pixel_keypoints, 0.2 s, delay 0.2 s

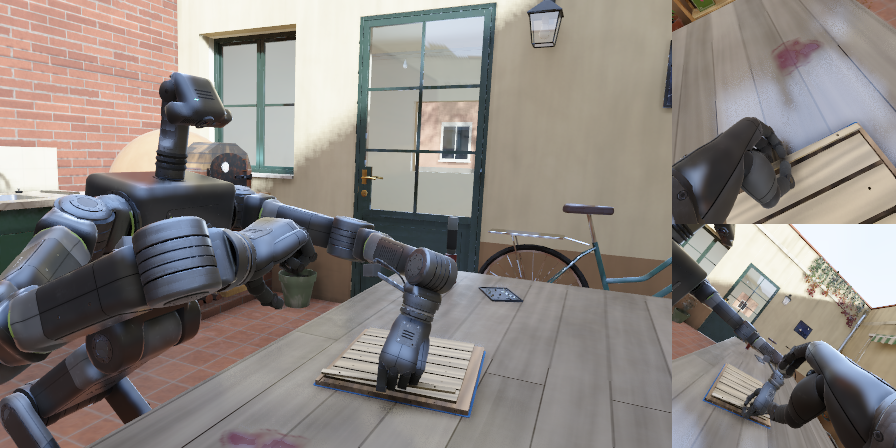R -66 73 668, 30 62 73, 34 -78 52, 51, tips 15 14 124, 24 80 125, 6 79 125, -10 40 66, -22 39 59. L 90 289 907, -13 84 53, 36 -46 81, 0, tips 18 -35 107, 19 -55 108, 6 -45 63, -10 -43 56, -22 -42 51. Base. Camera 1198, 3 -99 -14

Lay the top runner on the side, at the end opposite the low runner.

R411497500m500500500r500500500l500500500 L561680502551742504547757499t500493497i501507496m500501501r500500500l500500500 B500500500
